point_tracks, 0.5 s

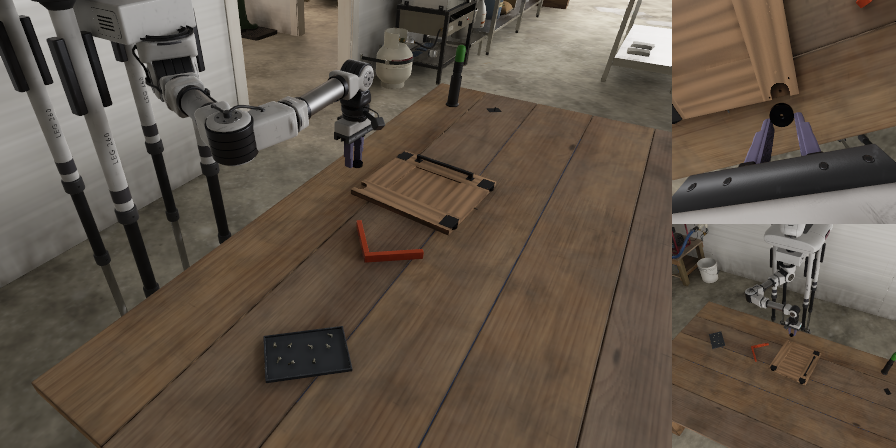R 46 -170 1203, -1 80 60, -62 47 -63, 30. Base. Camera 672, 0 -80 -60
0: (354.0, 116.1, 1.132)
1: (357.9, 155.3, 1.219)
2: (346.8, 162.4, 1.188)
base: (0.000, 0.000, 0.000)

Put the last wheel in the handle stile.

0: (352.6, 136.2, 1.164)
1: (356.6, 172.9, 1.251)
2: (346.3, 180.0, 1.222)
